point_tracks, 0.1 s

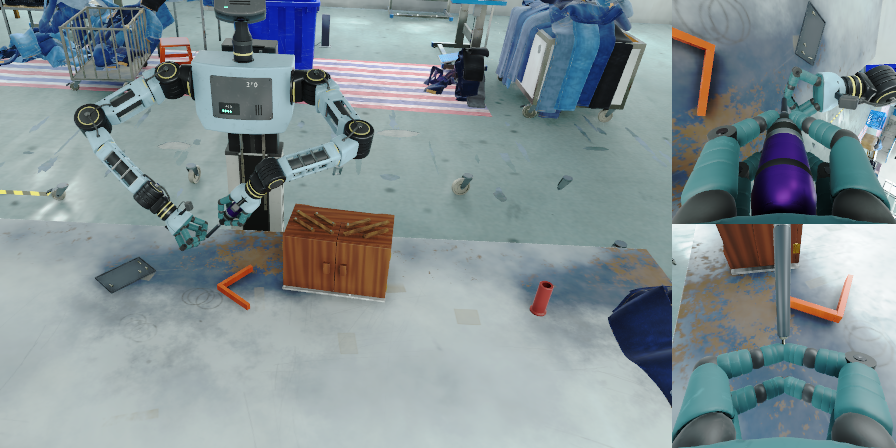R -409 62 1666, 71 68 21, -27 53 -80, 0, tips 19 -5 108, 19 4 108, -19 5 108, -19 -5 108. L -318 -23 1583, -64 52 57, -68 -72 -11, 9, tips 18 12 129, 19 -12 130, -19 -6 129, -19 6 130. Base. Camera 1832, 5 -83 -56
0: (173.3, 216.7, 1.641)
1: (204.7, 241.1, 1.674)
2: (201.6, 244.7, 1.658)
3: (0.019, -0.005, 0.108)
4: (0.019, 0.004, 0.108)
5: (-0.019, 0.005, 0.108)
6: (-0.019, -0.005, 0.108)
10: (249.4, 193.0, 1.514)
11: (223.6, 211.7, 1.581)
12: (230.4, 218.8, 1.584)
13: (0.018, 0.012, 0.129)
14: (0.019, -0.012, 0.130)
15: (-0.019, -0.006, 0.129)
16: (-0.019, 0.006, 0.130)
base: (0.000, 0.000, 0.000)

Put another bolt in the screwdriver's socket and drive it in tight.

0: (173.6, 216.8, 1.640)
1: (204.9, 241.2, 1.673)
2: (201.9, 244.9, 1.657)
3: (0.019, 0.002, 0.103)
4: (0.019, -0.006, 0.099)
5: (-0.019, -0.005, 0.100)
6: (-0.019, 0.005, 0.100)
10: (249.5, 192.8, 1.514)
11: (224.7, 212.8, 1.582)
12: (229.5, 217.7, 1.584)
13: (0.016, -0.013, 0.114)
14: (0.024, 0.028, 0.096)
15: (-0.013, 0.018, 0.113)
16: (-0.013, -0.020, 0.112)
